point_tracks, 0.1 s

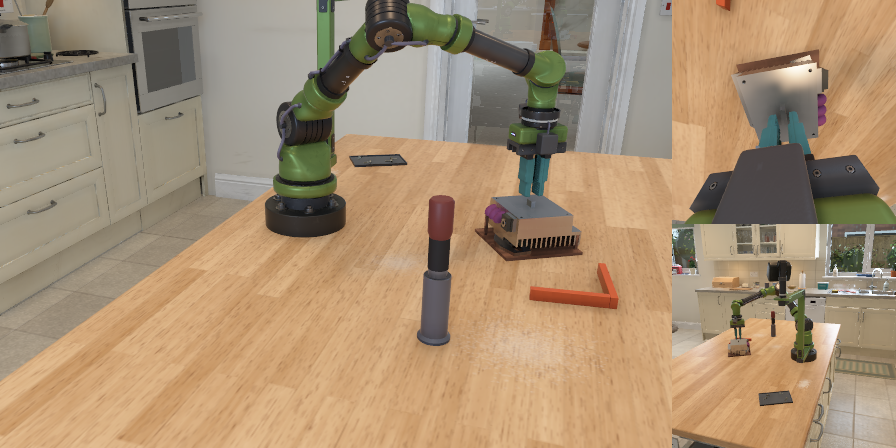R 372 -68 1204, 0 93 36, -98 8 -19, 16. Camera 485, 0 -93 -36
0: (537.6, 125.1, 1.161)
1: (539.0, 186.8, 1.208)
2: (521.6, 188.0, 1.201)

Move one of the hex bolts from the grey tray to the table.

0: (532.2, 120.0, 1.174)
1: (531.7, 181.3, 1.221)
2: (517.9, 182.7, 1.212)
